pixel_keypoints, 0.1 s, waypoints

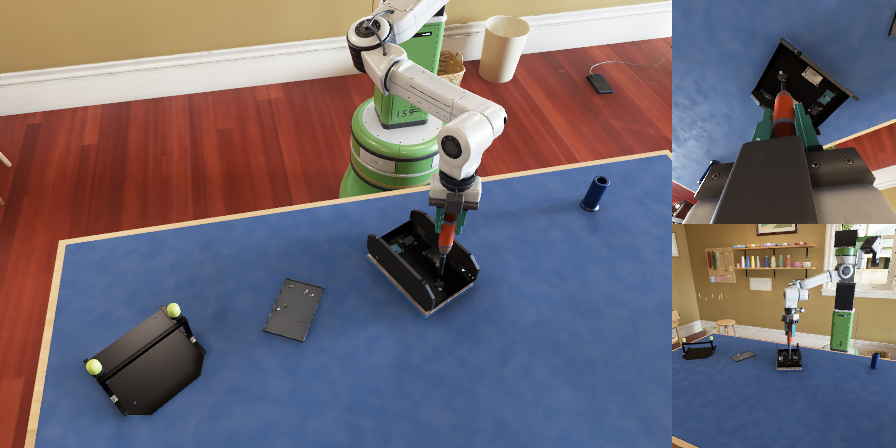R 234 3 1129, 3 70 71, -99 -10 14, 30. Base. Camera 1819, 0 -66 -75

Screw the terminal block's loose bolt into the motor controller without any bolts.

R615438504613504505603502502 B500500500
